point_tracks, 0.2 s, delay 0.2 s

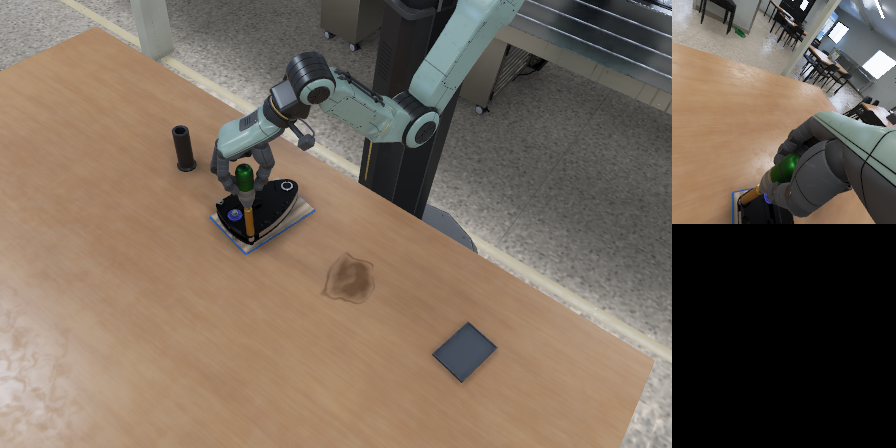R -179 -82 1072, -7 64 77, -99 3 -11, 25, tips 22 33 149, 31 77 150, 8 77 149, -14 52 68. Base. Camera 998, 7 -63 -77
0: (240.3, 135.1, 0.980)
1: (255.8, 181.3, 1.074)
2: (232.6, 181.7, 1.069)
3: (0.022, 0.033, 0.149)
4: (0.031, 0.077, 0.150)
5: (0.008, 0.077, 0.149)
6: (-0.014, 0.052, 0.068)
base: (0.000, 0.000, 0.000)

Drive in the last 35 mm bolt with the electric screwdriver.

0: (240.4, 132.5, 0.976)
1: (252.2, 179.2, 1.069)
2: (236.4, 179.5, 1.066)
3: (0.023, 0.067, 0.137)
4: (0.028, 0.058, 0.143)
5: (0.007, 0.063, 0.143)
